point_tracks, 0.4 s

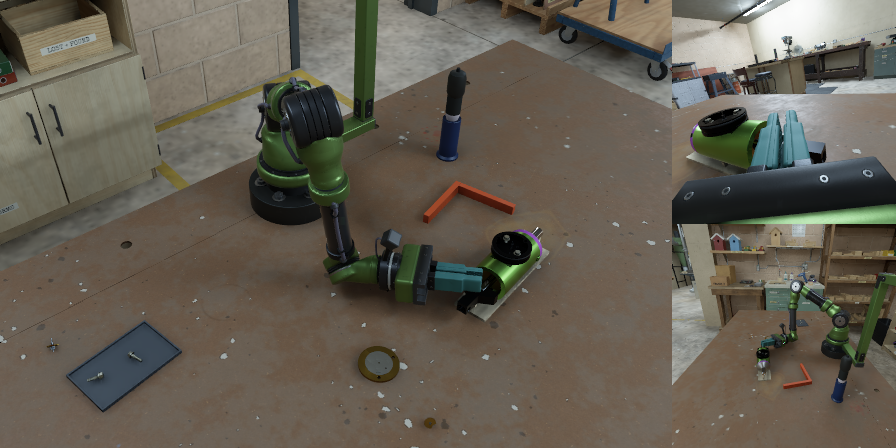R 224 90 1114, 97 9 -24, -24 64 -73, 8. Camera 871, 0 -76 -65
0: (400.1, 271.1, 1.143)
1: (474.1, 272.8, 1.125)
2: (472.5, 284.7, 1.104)

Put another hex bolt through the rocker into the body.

0: (400.3, 271.2, 1.143)
1: (474.6, 269.8, 1.130)
2: (472.3, 288.2, 1.099)
